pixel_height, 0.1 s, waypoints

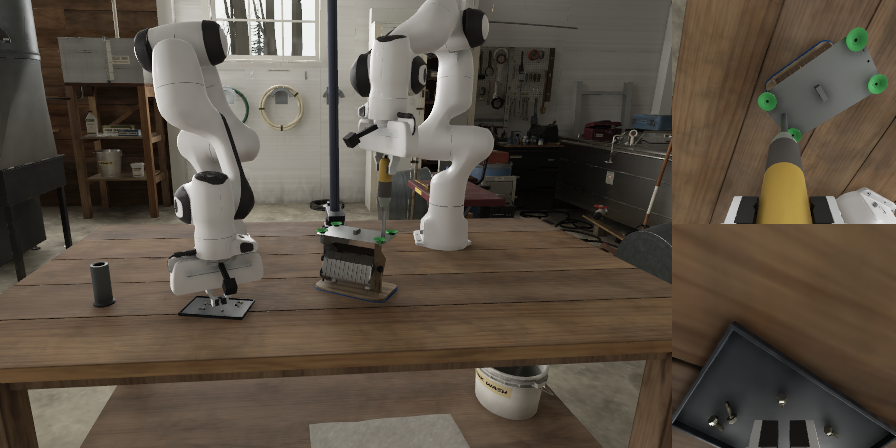R -260 444 963, 0 100 0, -88 0 -48, 7. L 117 157 1069, 0 100 1, -46 -1 89, 32. Camera 473, 0 27 96, 100 -1 0

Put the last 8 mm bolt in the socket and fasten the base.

R220302019499501500501 L385168312499499500469
